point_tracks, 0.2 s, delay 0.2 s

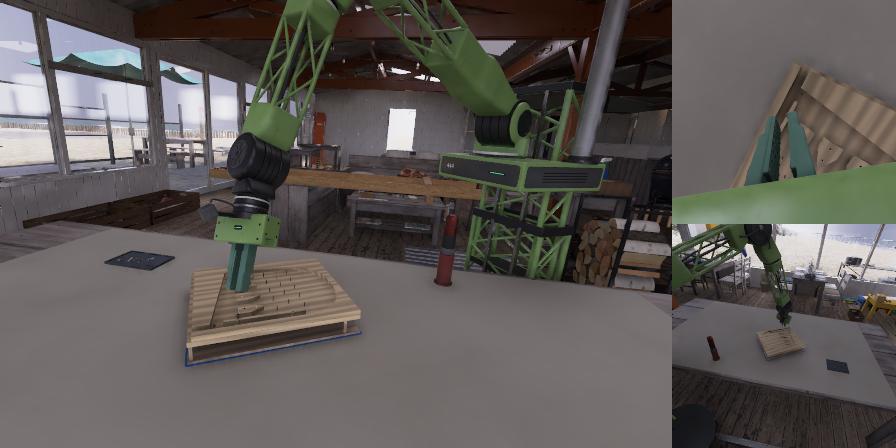R -175 121 582, -13 98 -17, -89 -4 46, 12. Base. Camera 379, 5 -96 -26
0: (246.9, 225.3, 0.602)
1: (242.2, 293.4, 0.575)
2: (228.5, 291.0, 0.589)
base: (0.000, 0.000, 0.000)

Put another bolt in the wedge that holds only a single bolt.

0: (246.2, 225.9, 0.602)
1: (241.6, 294.1, 0.575)
2: (227.9, 291.7, 0.590)
base: (0.071, -0.044, 0.014)
